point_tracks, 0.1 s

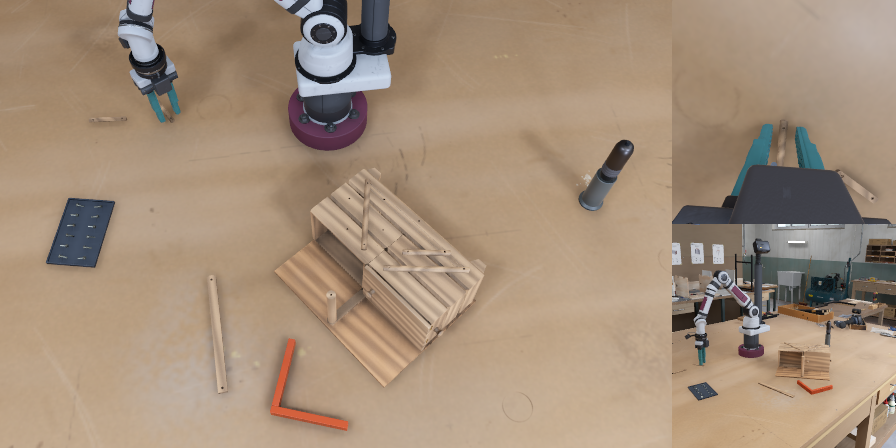R -364 -242 1366, 1 49 87, -80 52 -29, 26. Camera 1090, -1 -49 -87
0: (152.7, 72.9, 1.262)
1: (176.5, 106.6, 1.373)
2: (157.8, 116.6, 1.360)

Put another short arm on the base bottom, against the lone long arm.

0: (153.7, 73.6, 1.265)
1: (176.3, 107.7, 1.375)
2: (159.7, 116.6, 1.363)
